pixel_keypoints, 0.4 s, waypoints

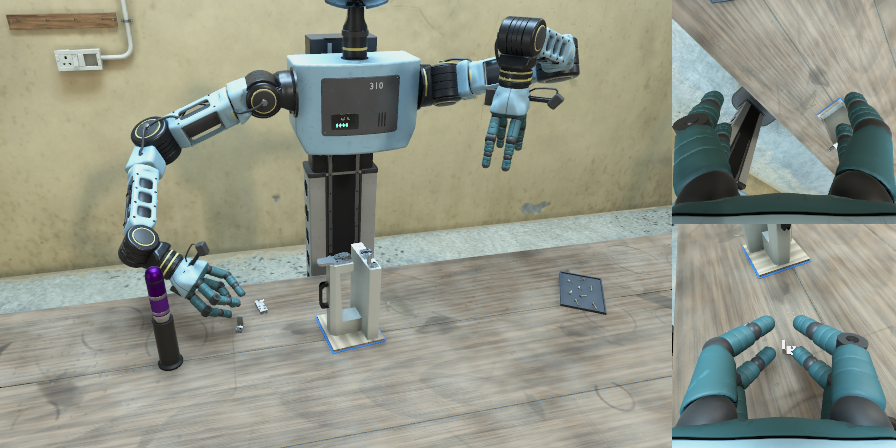R -218 164 1078, 82 54 19, -11 47 -88, 17, tips 19 -16 131, 19 17 131, -19 17 131, -19 -17 131. L 335 -143 1027, 0 89 46, -46 41 -79, 112, tips 19 66 131, 19 -66 131, -19 -66 131, -19 66 131. Base. Camera 709, 0 -89 -46

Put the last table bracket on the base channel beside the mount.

R382546475410607503405625497t500500500i500500500m500500500r500500500 L674303500 B500500500
